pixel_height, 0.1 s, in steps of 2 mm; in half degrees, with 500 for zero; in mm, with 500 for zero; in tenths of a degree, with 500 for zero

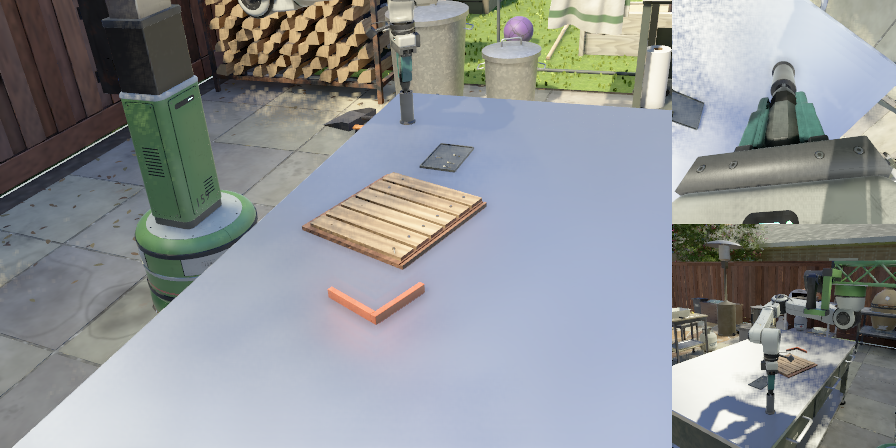R 130 655 1957, 0 100 0, -20 0 98, 31. Base. Camera 1559, -5 50 87, 99 10 0

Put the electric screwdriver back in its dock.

R404078446500500500470
